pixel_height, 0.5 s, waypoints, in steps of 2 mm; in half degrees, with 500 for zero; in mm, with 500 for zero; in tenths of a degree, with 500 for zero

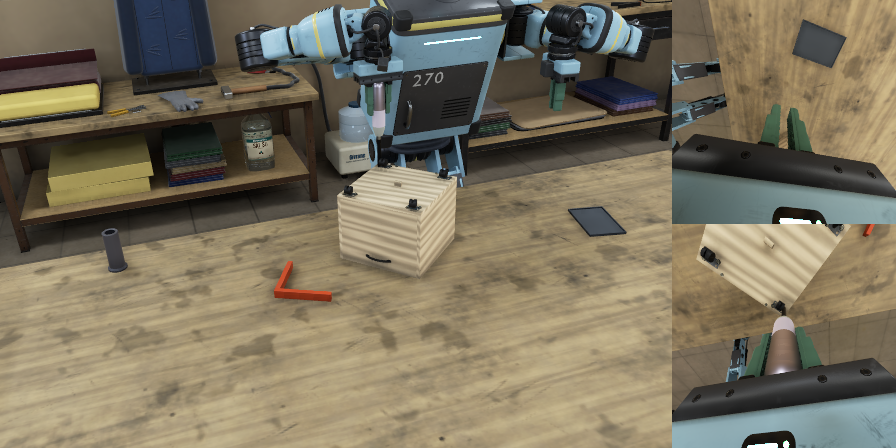R 81 533 1590, 0 100 0, -95 0 -31, 32. L 533 557 1633, -1 100 0, 15 0 -99, 12. Base. Camera 1622, -2 47 88, 100 5 0

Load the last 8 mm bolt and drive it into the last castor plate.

R378109543500500499468 L555104532 B500500500
